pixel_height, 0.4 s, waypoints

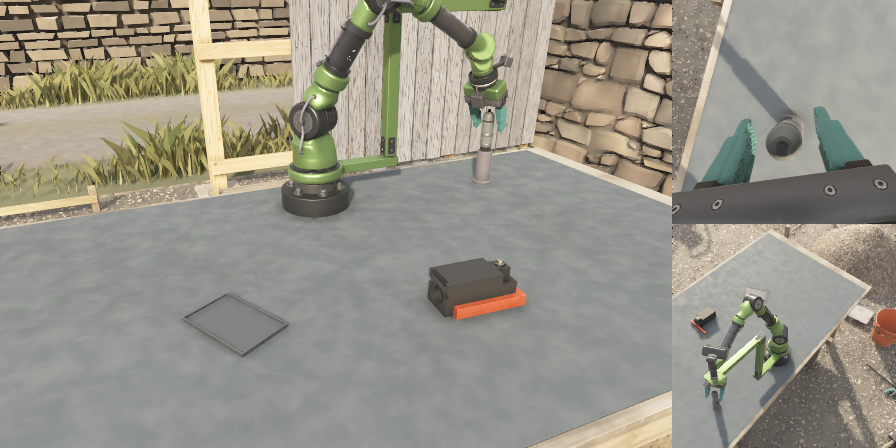R 400 331 1317, 30 90 32, 73 0 -68, 60. Camera 493, 0 43 90, 100 1 0

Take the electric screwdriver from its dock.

R489122162501500500460
